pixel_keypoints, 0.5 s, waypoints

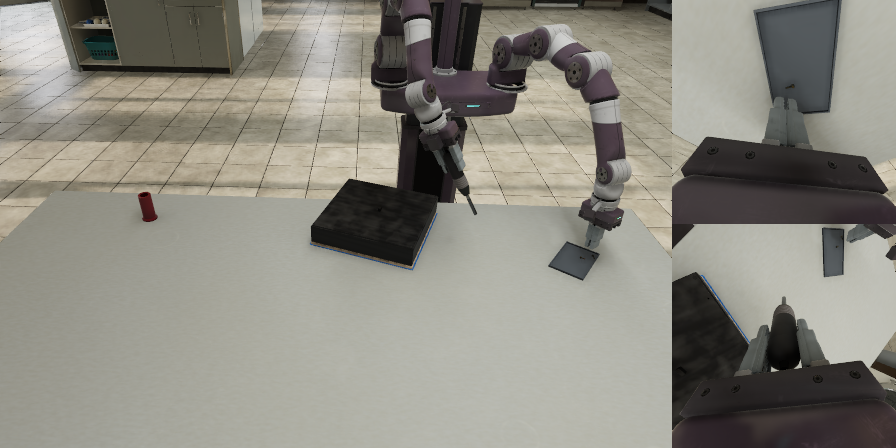R 325 -160 1339, 48 79 40, 70 -6 -71, 35. L 725 53 1372, 5 84 55, -53 -44 72, 4. Base. Camera 877, 0 -83 -56

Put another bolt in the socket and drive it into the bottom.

R599355500609413497622410502 L759474502752524502754534495 B500500500
